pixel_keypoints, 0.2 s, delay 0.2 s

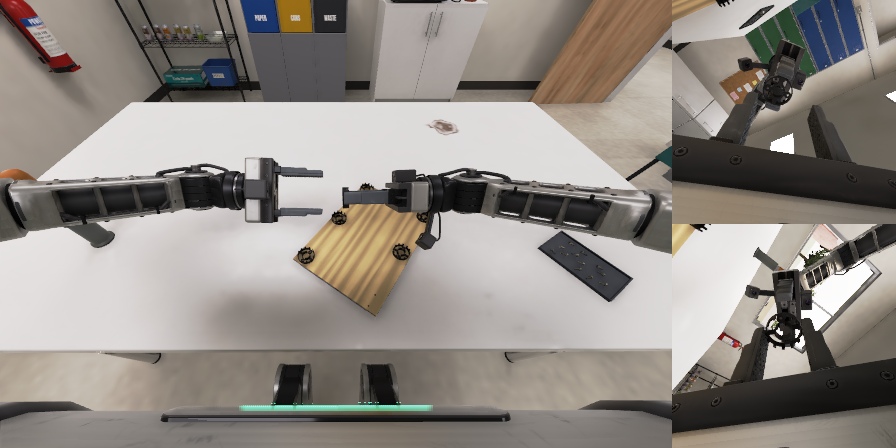R 26 -49 408, -100 3 3, -3 19 -98, 37. L -36 -57 407, 100 2 3, 2 -100 -6, 56. Base. Head 0 52. Camera 455, 0 -62 -79

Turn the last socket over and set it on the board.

R587460440517464459517490516 L357412400436400438429465470 B500500500 E500499
